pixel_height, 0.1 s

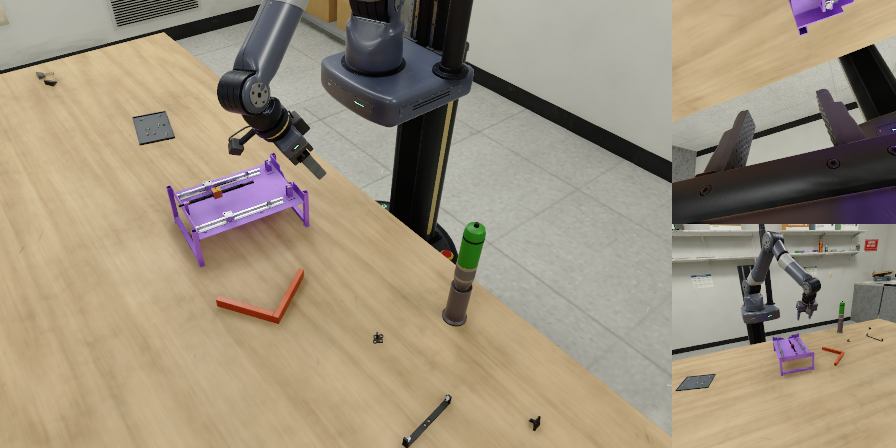R -45 640 886, 47 84 28, -50 0 87, 62. Base. Camera 842, 1 67 74, 100 -1 0

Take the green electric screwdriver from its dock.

R326160228496500507500 B500500500
